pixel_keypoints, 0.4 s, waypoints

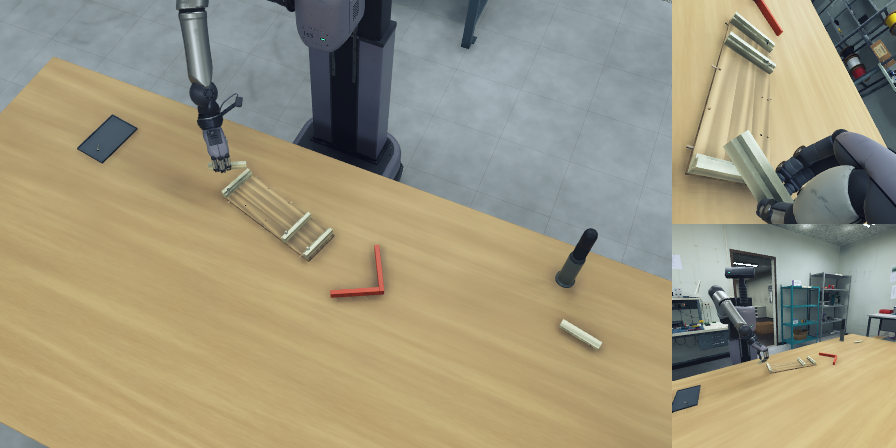R -292 -158 1848, 1 53 85, 25 82 -52, 8, tips 12 29 104, 17 51 105, 3 49 105, -10 46 102. Base. Camera 1552, -1 -53 -85

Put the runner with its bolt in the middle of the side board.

R400388487405426487407435489t500509497i501496499m501497498r500499500 B500500500
